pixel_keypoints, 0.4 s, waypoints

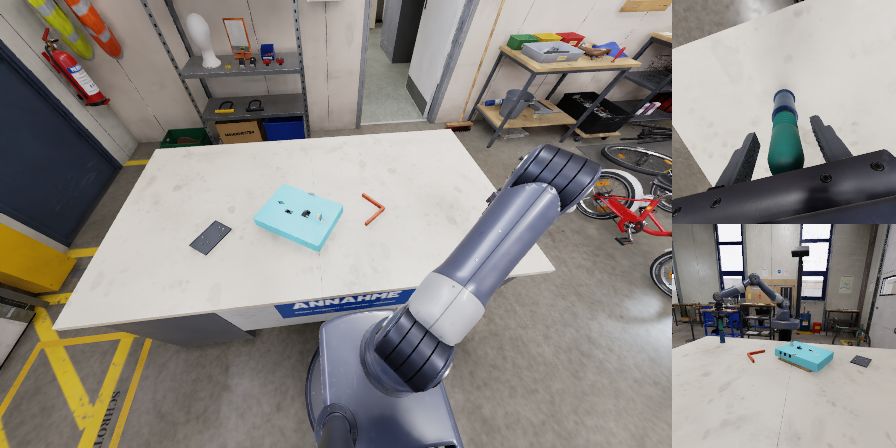R 563 -21 808, 0 59 81, -99 9 -7, 62. Base. Head -6 54. Camera 801, 0 -59 -81

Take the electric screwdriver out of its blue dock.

R674457506664489505642492505
